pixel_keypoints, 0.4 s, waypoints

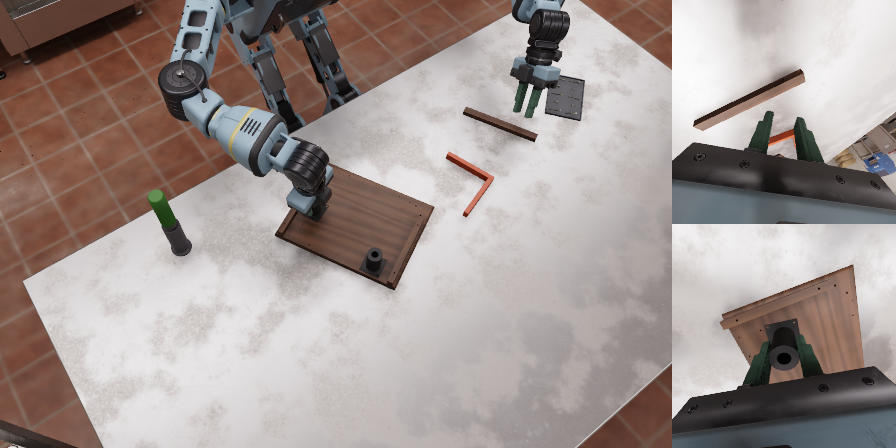R -52 -47 1298, 3 32 95, 54 -80 26, 33. L 474 -287 1442, -13 86 49, 49 49 -72, 30. Base. Camera 1961, 1 -48 -88

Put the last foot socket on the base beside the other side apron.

R463450496463496492467485488 L699259500692334500678324500 B500500500
